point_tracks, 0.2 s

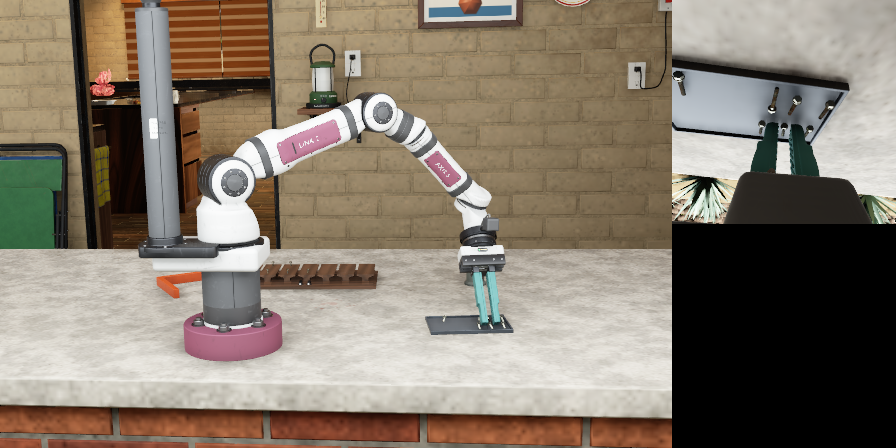R 281 171 1620, 6 89 -45, 100 -3 6, 10. Camera 487, -2 -98 -18
0: (480.2, 256.9, 1.674)
1: (480.7, 317.1, 1.619)
2: (497.0, 316.5, 1.621)

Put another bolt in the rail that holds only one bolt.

0: (480.2, 256.8, 1.674)
1: (483.5, 316.9, 1.620)
2: (494.3, 316.5, 1.621)
